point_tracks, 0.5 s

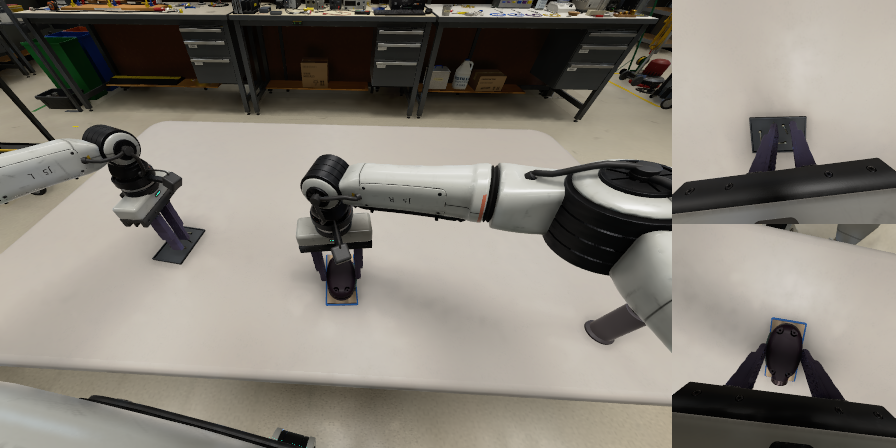R 10 107 561, 9 65 76, -100 8 5, 64. L -388 41 631, 0 68 73, -6 73 -68, 22. Base. Head 12 47. Camera 528, 0 -68 -73
0: (334.7, 238.9, 0.471)
1: (358.5, 270.4, 0.559)
2: (320.6, 273.0, 0.563)
10: (153.4, 203.6, 0.544)
11: (174.6, 246.0, 0.617)
12: (182.7, 233.1, 0.645)
base: (0.000, 0.000, 0.000)
head: (0.206, 0.824)

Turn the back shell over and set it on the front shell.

0: (334.7, 239.4, 0.472)
1: (361.7, 270.7, 0.560)
2: (317.5, 273.6, 0.565)
10: (153.5, 203.5, 0.544)
11: (174.7, 246.0, 0.617)
12: (182.7, 233.0, 0.646)
